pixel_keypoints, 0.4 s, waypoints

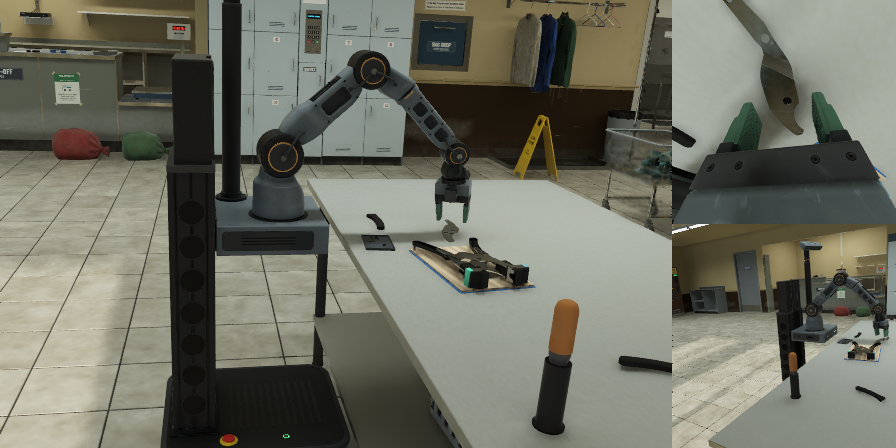R 334 -24 1910, 4 93 37, 95 9 -31, 64. Base. Camera 567, 5 -96 -29

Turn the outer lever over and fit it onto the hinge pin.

R614445503598501503627506502 B500500500
